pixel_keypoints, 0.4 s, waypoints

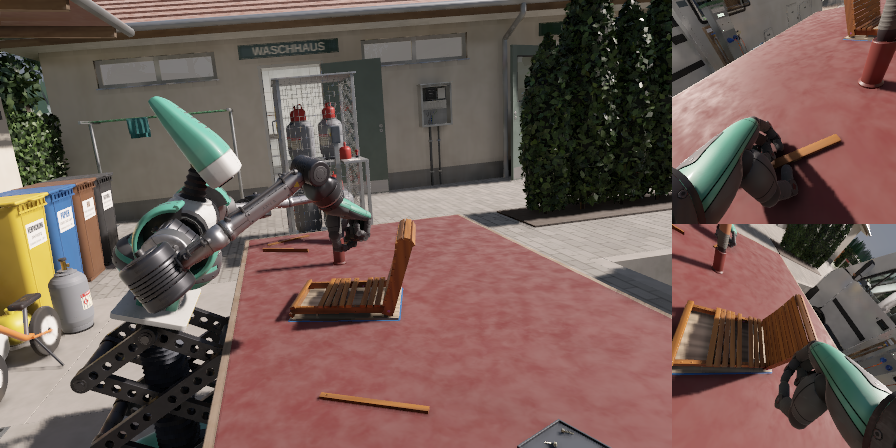R 27 62 1000, 9 97 23, 67 -23 71, 0, tips 17 39 105, 19 50 107, 7 44 66, -10 41 59, -21 40 53. L 56 73 1804, -11 99 -11, -86 -4 51, 13, tips 17 -27 106, 18 -66 108, 7 -43 74, -9 -40 66, -21 -39 60. Base. Camera 481, -9 -97 -22

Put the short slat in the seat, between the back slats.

R506460500507544498515538502t500502499i500499499m500500500r500500500l500500500 L516483501t500500500i500500500m500500500r500500500l500500500
